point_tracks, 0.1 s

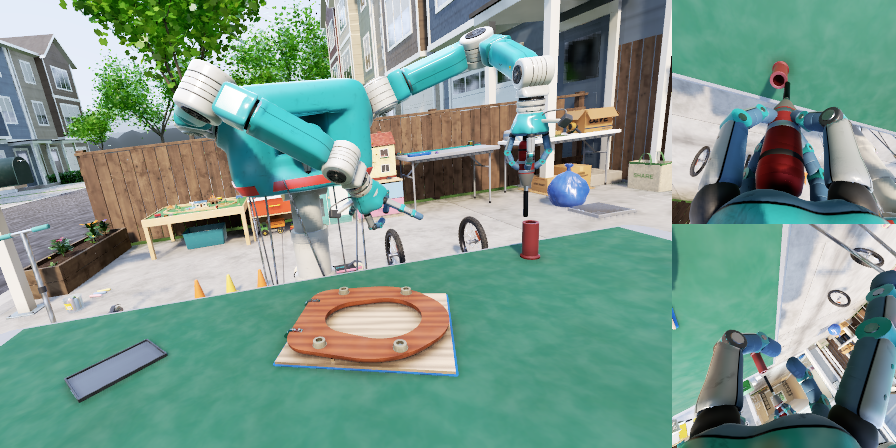R 121 -17 868, 52 51 69, 36 -86 36, 13, tips 0 -13 112, 96 0 109, 0 13 111, -96 0 109. L 475 -147 879, 11 94 32, -33 34 -88, 23, tips 0 17 120, 18 0 122, 0 -19 122, -20 0 122. Base. Camera 382, -12 -96 -25
0: (361.5, 187.9, 0.785)
1: (382.0, 221.7, 0.862)
2: (386.2, 210.2, 0.874)
3: (0.000, -0.013, 0.112)
4: (0.096, 0.000, 0.109)
5: (0.000, 0.013, 0.111)
6: (-0.096, 0.000, 0.109)
10: (529.0, 114.0, 0.840)
11: (527.1, 165.7, 0.860)
12: (524.5, 162.4, 0.897)
13: (0.000, 0.017, 0.120)
14: (0.018, 0.000, 0.122)
15: (0.000, -0.019, 0.122)
16: (-0.020, 0.000, 0.122)
base: (0.000, 0.000, 0.000)

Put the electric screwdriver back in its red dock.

0: (361.5, 188.0, 0.785)
1: (382.0, 221.8, 0.862)
2: (386.2, 210.2, 0.874)
3: (0.000, -0.013, 0.111)
4: (0.096, 0.000, 0.108)
6: (-0.096, 0.000, 0.108)
10: (535.1, 116.6, 0.844)
11: (532.6, 167.5, 0.870)
12: (530.3, 165.4, 0.895)
13: (0.000, -0.008, 0.103)
14: (-0.019, 0.000, 0.092)
15: (0.000, 0.019, 0.091)
16: (0.017, 0.000, 0.093)
